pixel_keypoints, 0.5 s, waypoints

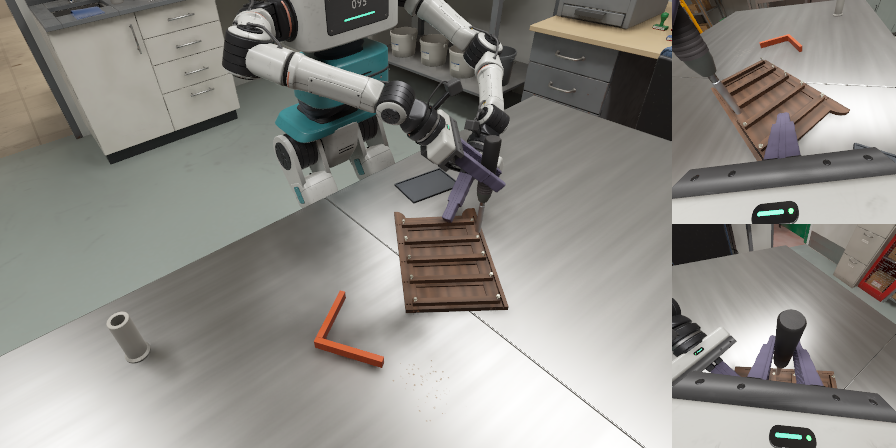R 317 -91 881, 81 50 31, -10 64 -76, 31. L 263 -19 1034, -44 89 -12, -80 -33 50, 0. Base. Camera 703, -8 -77 -64

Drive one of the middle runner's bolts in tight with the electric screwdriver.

R617401468662452444663461470 L630424506607488508614493509 B500500500
